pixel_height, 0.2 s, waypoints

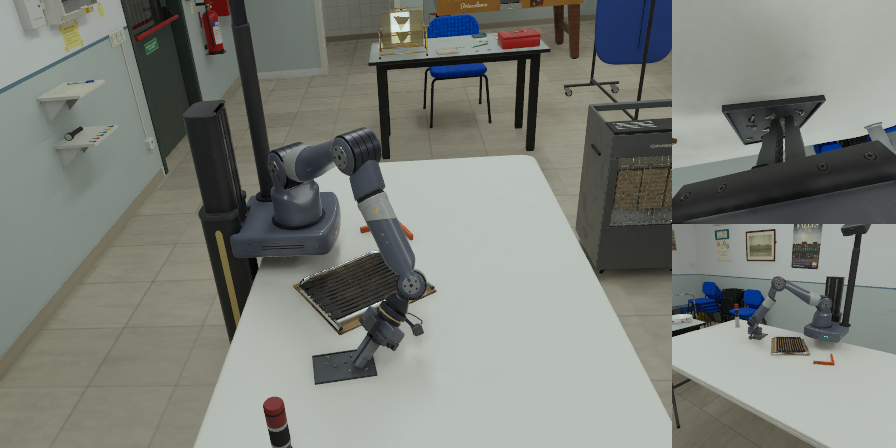R -42 968 1085, -63 71 -32, 46 0 -89, 6. Base. Camera 986, -5 48 88, 100 10 0

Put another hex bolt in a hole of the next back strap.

R358358024499501501494 B500499500
